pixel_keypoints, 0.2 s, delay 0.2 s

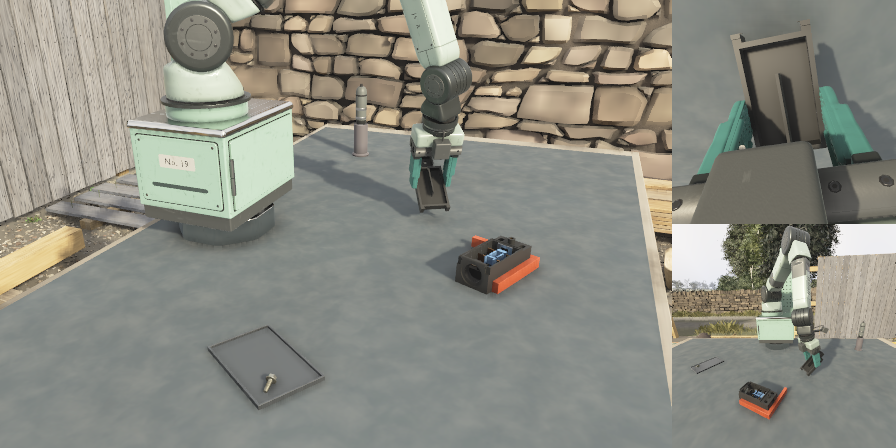R 198 -94 1210, -3 77 64, -99 6 -11, 60. Camera 476, -1 -92 -40

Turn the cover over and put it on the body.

R614393431614426468581428469
